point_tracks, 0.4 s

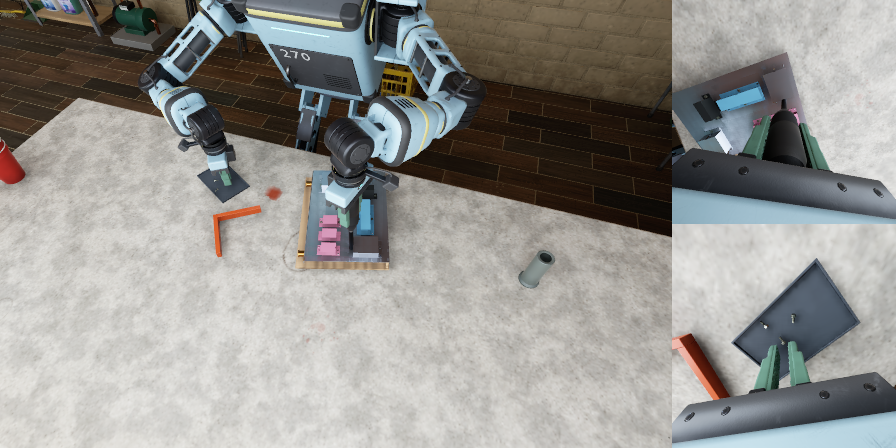R -324 -135 1142, 4 59 80, -22 -78 59, 13. L 32 -21 856, 4 60 80, -55 68 -48, 37. Base. Camera 857, -3 -59 -81
0: (214.7, 147.5, 1.046)
1: (226.6, 181.8, 1.132)
2: (226.0, 173.8, 1.152)
10: (348.8, 176.1, 0.760)
11: (342.6, 222.1, 0.843)
12: (356.1, 204.9, 0.870)
base: (0.000, 0.000, 0.000)

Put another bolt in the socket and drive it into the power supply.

0: (209.9, 145.8, 1.035)
1: (222.8, 180.1, 1.123)
2: (220.4, 173.2, 1.140)
10: (347.1, 168.2, 0.744)
11: (342.0, 214.3, 0.829)
12: (353.5, 199.9, 0.852)
